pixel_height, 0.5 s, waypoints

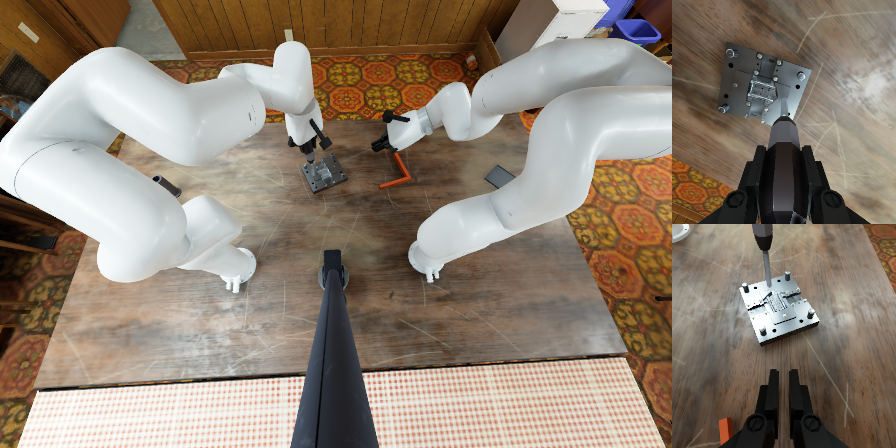R 152 632 543, -77 64 -4, -5 0 100, 8. L -91 577 500, 0 100 2, -73 1 -68, 29. Camera 782, 0 93 36, 100 0 0

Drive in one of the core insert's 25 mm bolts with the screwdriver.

R378144150500500500501 L306145199499500501471
